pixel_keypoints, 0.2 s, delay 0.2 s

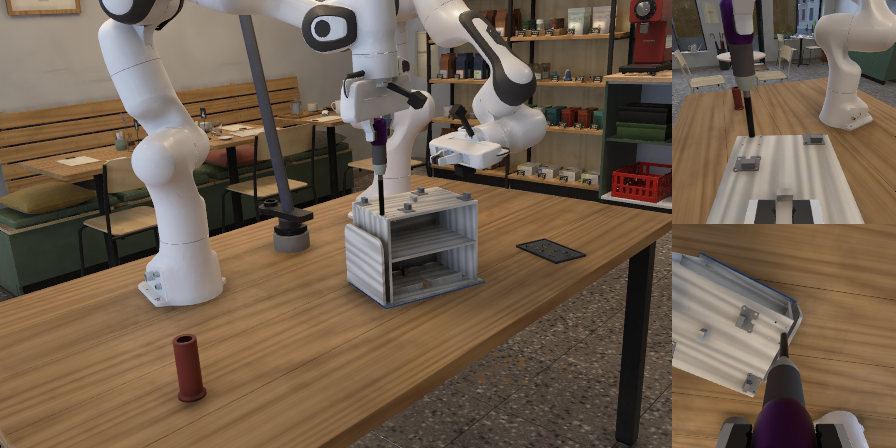R 86 -184 1295, 7 95 30, -61 28 -74, 36. L 231 -143 1438, -89 33 -32, -41 -25 88, 10. Camera 1343, -6 -95 -30

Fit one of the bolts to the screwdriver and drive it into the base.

R538275502547363499534368505 L673363510629403521638405517
